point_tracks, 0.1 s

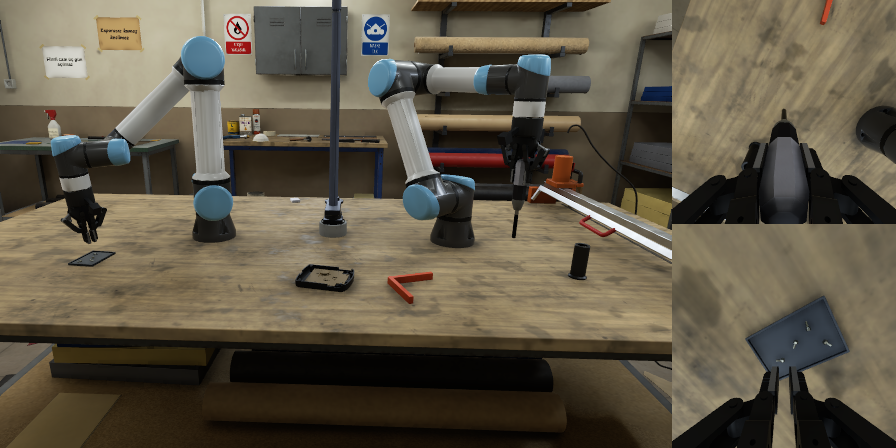R -750 33 1387, 4 93 37, -61 32 -73, 10. L 491 -131 1208, -1 96 28, -52 -24 82, 32. Camera 1260, 1 -96 -28
0: (78.9, 196.4, 1.342)
1: (93.7, 232.1, 1.398)
2: (83.7, 235.5, 1.376)
10: (525.7, 127.6, 1.175)
11: (511.9, 172.1, 1.229)
12: (528.5, 175.2, 1.187)

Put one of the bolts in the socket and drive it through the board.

0: (80.1, 197.2, 1.348)
1: (96.3, 232.6, 1.403)
2: (85.5, 235.4, 1.387)
10: (508.0, 128.1, 1.166)
11: (496.9, 173.1, 1.218)
12: (508.2, 175.8, 1.181)
